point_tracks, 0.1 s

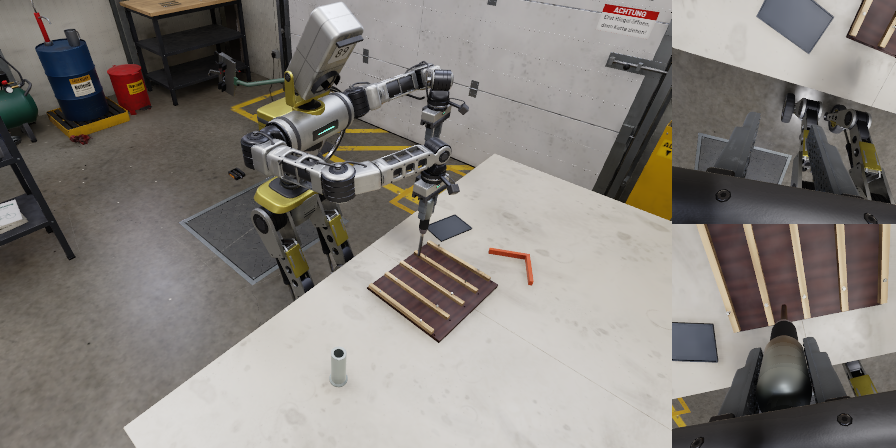R 272 -35 1281, 0 78 63, -71 44 -55, 36. L 324 -280 1436, 0 77 63, -65 48 -59, 44. Base. Camera 1011, 0 -77 -63
0: (431.0, 177.7, 1.206)
1: (430.7, 207.5, 1.296)
2: (419.8, 215.3, 1.266)
10: (436.2, 106.5, 1.360)
11: (426.0, 143.7, 1.418)
12: (435.9, 136.8, 1.455)
base: (0.000, 0.000, 0.000)

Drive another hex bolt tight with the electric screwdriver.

0: (435.8, 174.1, 1.223)
1: (434.3, 204.4, 1.311)
2: (425.3, 210.5, 1.287)
10: (436.1, 106.6, 1.361)
11: (426.0, 143.8, 1.418)
12: (435.8, 136.8, 1.455)
